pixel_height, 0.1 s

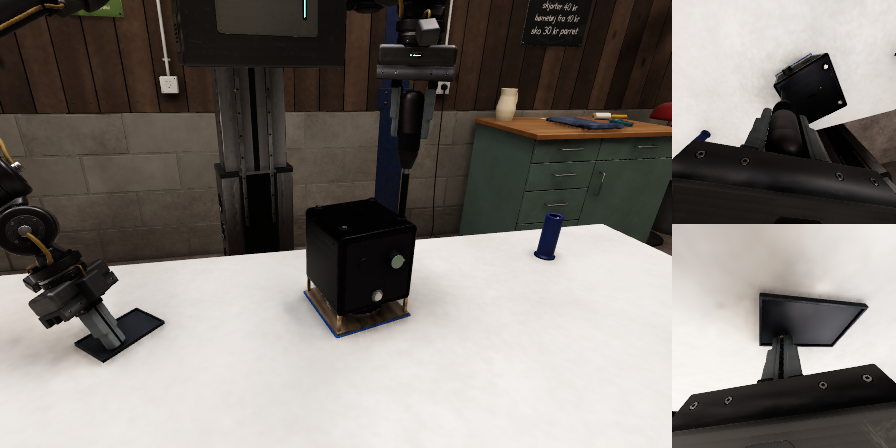R -353 429 501, 44 90 -6, 13 0 99, 3. L 120 102 618, -1 100 -2, -95 0 30, 35. Base. Camera 447, 1 40 92, 100 -2 0

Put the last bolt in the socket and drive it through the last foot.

R112338018500500500497 L410132339500500500465 B500500500
